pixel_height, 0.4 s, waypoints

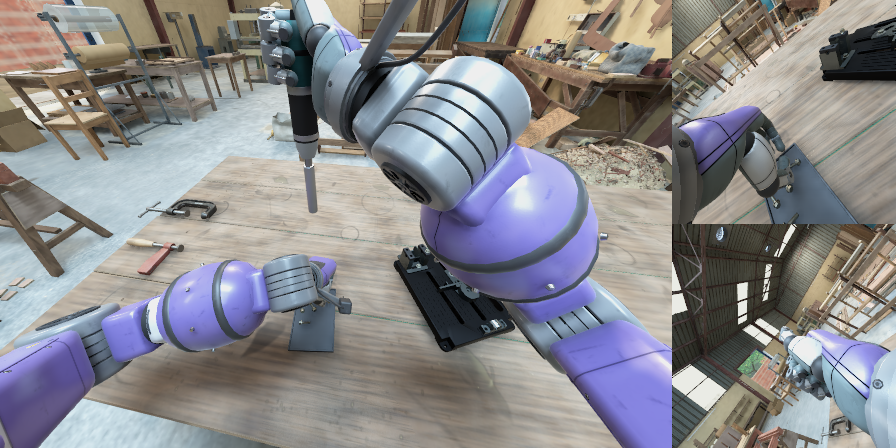R -99 4 279, -97 -14 18, 20 -13 97, 0, tips 54 100 78, 22 35 61, 5 32 59, -12 29 55. L -24 473 281, 1 100 0, -24 0 -97, 2, tips 17 -35 106, 18 -59 108, 7 -44 75, -10 -40 66. Base. Head 10 42. Camera 515, 0 67 74, 100 0 0

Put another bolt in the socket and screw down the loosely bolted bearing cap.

R229026511500500499500t500500500i500502498m500504497r500503497 L315294022494500478501t500500500i500500500m500500500r500500500 B500500500
